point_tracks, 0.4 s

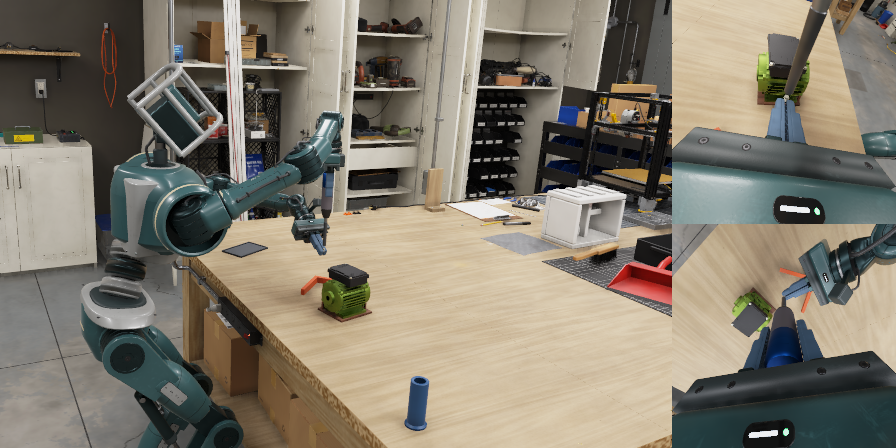R -25 -99 1983, -6 96 28, -16 -28 95, 35. L -44 83 2048, 40 69 -61, -87 9 -48, 2. Base. Camera 795, 6 -96 -28
0: (328.8, 150.6, 1.950)
1: (328.1, 192.2, 1.957)
2: (325.3, 187.9, 2.009)
10: (306.5, 223.1, 2.121)
11: (317.8, 250.0, 2.042)
12: (324.0, 249.3, 2.053)
base: (0.000, 0.000, 0.000)

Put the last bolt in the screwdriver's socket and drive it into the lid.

0: (328.4, 153.3, 1.951)
1: (326.1, 193.4, 1.975)
2: (326.4, 191.9, 1.994)
10: (306.6, 222.8, 2.120)
11: (318.1, 249.7, 2.043)
12: (323.8, 249.0, 2.052)
